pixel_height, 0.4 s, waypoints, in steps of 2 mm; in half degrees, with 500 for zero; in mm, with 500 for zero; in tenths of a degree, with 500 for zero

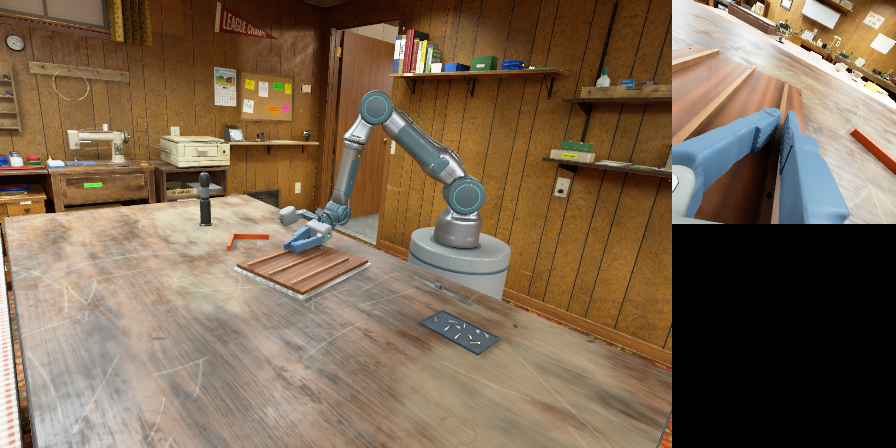R -119 413 1119, -60 29 -75, -80 -12 59, 6. Base. Camera 1213, 2 28 96, 100 -7 0

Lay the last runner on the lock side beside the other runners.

R288246399500500500498 B500500500
